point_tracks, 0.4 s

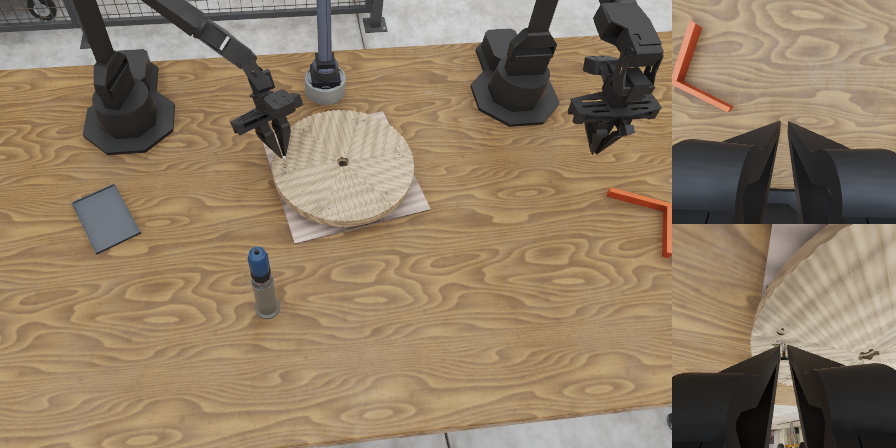R -114 -150 1175, 29 83 47, 81 -48 34, 6. L 488 -145 1046, -1 62 78, -99 8 -7, 6. Camera 1744, 2 -55 -84
0: (260.7, 98.5, 1.118)
1: (275.6, 154.5, 1.170)
2: (286.1, 149.2, 1.179)
10: (620.1, 94.8, 0.953)
11: (587.4, 146.5, 1.045)
12: (600.8, 145.6, 1.047)

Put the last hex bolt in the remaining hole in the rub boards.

0: (260.6, 99.7, 1.121)
1: (276.6, 154.9, 1.174)
2: (285.0, 150.6, 1.181)
10: (620.1, 95.0, 0.952)
11: (587.3, 146.6, 1.046)
12: (600.7, 145.7, 1.047)
